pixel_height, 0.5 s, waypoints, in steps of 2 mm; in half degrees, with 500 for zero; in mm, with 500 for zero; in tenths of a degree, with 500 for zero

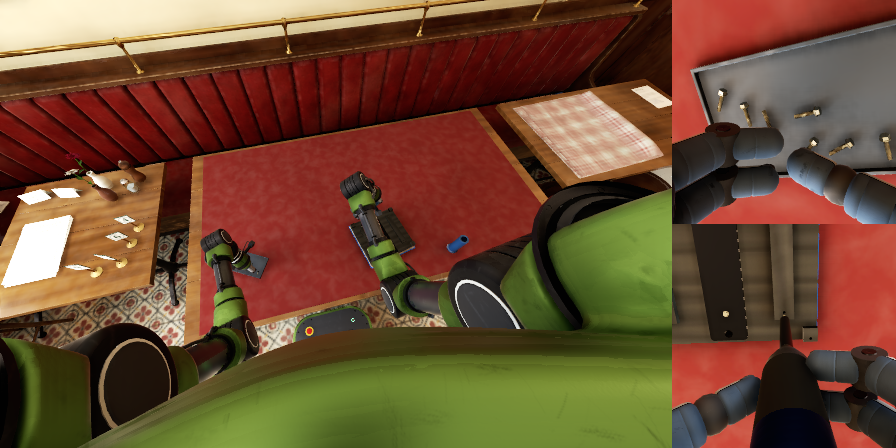R 121 805 453, -1 100 -1, -88 -1 -48, 19, tips 0 -18 127, 12 20 131, -12 16 129. L -392 938 275, -22 96 15, 80 26 -54, 3, tips 0 10 130, 12 -9 131, -12 -10 131. Base. Camera 1737, 0 90 44, 100 0 0

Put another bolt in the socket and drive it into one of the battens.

R365212465500500500485t500515491i500486493m500490495 L244263400500500500501t500499500i500500500m500500500 B500500500
